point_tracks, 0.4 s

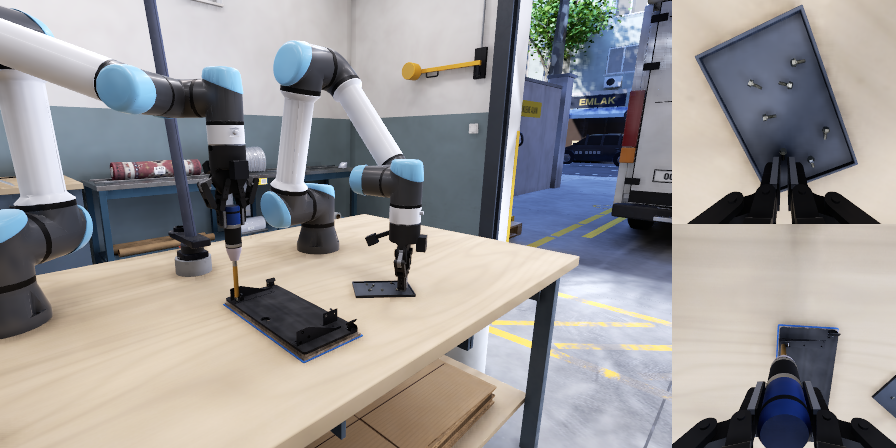R -225 -19 827, 0 97 23, 71 -16 68, 35. L 166 141 959, 0 98 22, 34 -20 92, 6. Camera 379, 0 -98 -22
0: (226.9, 158.0, 0.800)
1: (218.8, 216.3, 0.808)
2: (241.9, 212.5, 0.846)
10: (403.6, 232.8, 0.933)
11: (402.5, 277.7, 0.971)
12: (400.6, 281.2, 0.947)

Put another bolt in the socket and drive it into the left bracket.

0: (226.9, 158.7, 0.800)
1: (221.0, 216.6, 0.812)
2: (240.0, 213.5, 0.843)
10: (403.6, 232.7, 0.933)
11: (402.6, 277.5, 0.972)
12: (400.5, 281.3, 0.946)
